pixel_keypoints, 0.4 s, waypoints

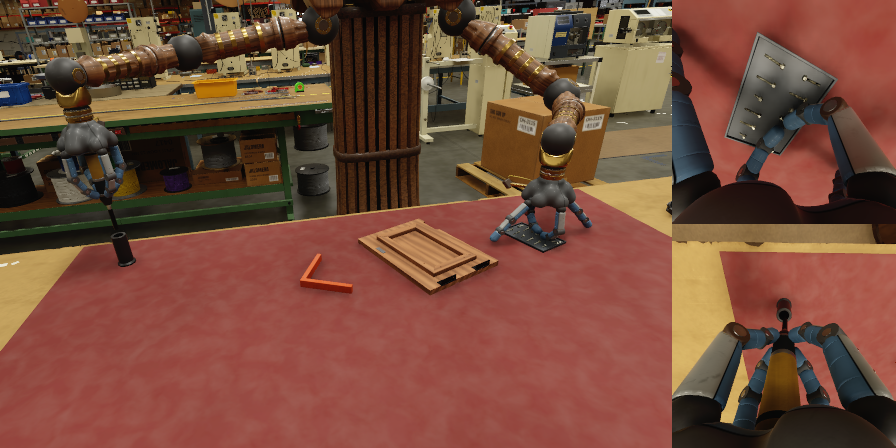R -610 -90 1076, 5 89 44, 82 22 -54, 25, tips 0 -23 179, 23 0 178, 0 22 178, -22 0 179. L 588 35 1178, 6 90 44, -18 -42 89, 6, tips 0 13 162, 146 0 157, 0 -13 162, -146 0 157. Base. Camera 589, -5 -89 -44

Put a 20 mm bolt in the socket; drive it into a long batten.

R254380499265445496271449503t497527483i464496474m498463473r538497475 L709460501700516498704520505t500495501i500500500m500505500r499500500 B500500500
